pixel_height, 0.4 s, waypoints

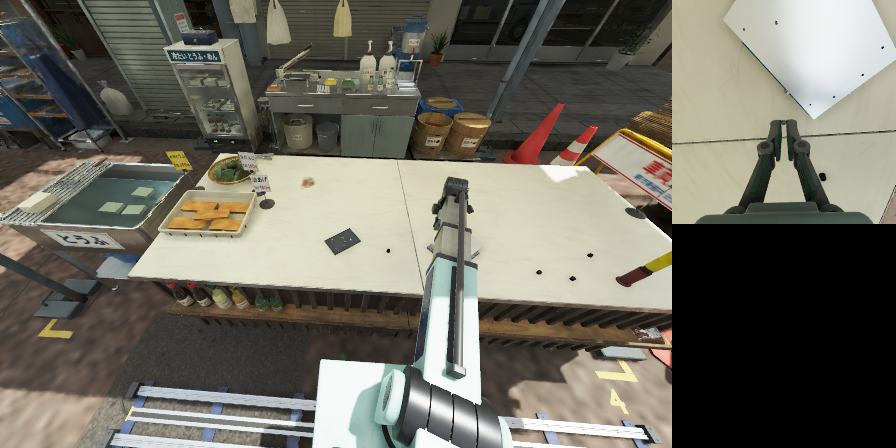R 452 756 661, 5 100 3, -12 4 -99, 6. Base. Head 3 48. Camera 858, 0 75 67, 100 0 0

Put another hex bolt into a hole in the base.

R458228089494495468501 B500500500
